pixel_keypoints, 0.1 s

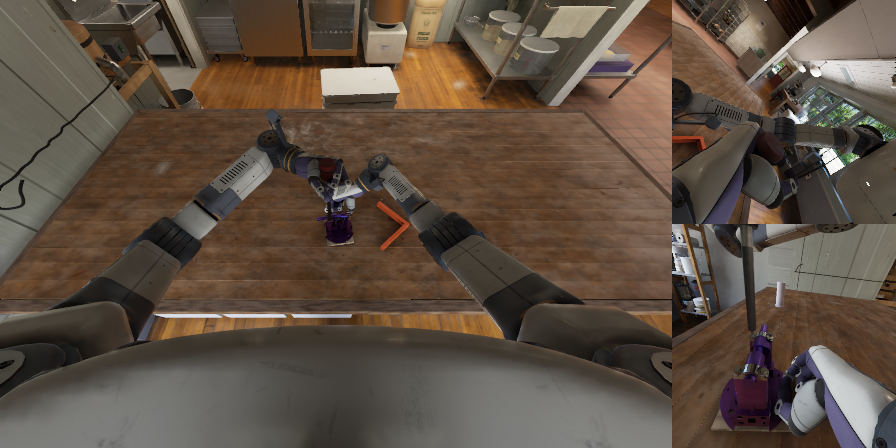R 1 -15 760, -20 87 44, -98 -21 -4, 0, tips 18 40 106, 20 50 107, 7 45 62, -10 43 56, -22 42 51. L 4 -63 469, 30 82 -49, -95 26 -15, 0, tips 16 -23 124, 20 -31 117, 7 -42 77, -10 -39 76, -22 -36 73. Base. Head 0 58. Camera 655, 0 -53 -85

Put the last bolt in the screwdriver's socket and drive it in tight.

R507442500t502511493i503491494m500499501r500500500l500500500 L485397499496456501505453501t503490498i502509493m500500496r500499490l501497485 B500500500 E501500
